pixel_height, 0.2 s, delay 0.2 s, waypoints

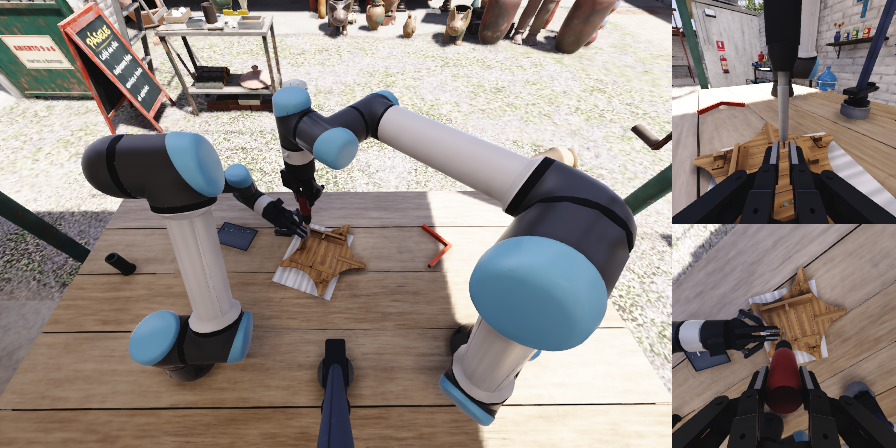R -90 555 492, -1 100 -1, 82 0 -57, 34. L -120 751 511, 82 13 -56, -57 0 -82, 10. Camera 855, 0 81 59, 100 0 0

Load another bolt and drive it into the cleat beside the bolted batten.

R304202301501500499466 L287224112516502507500
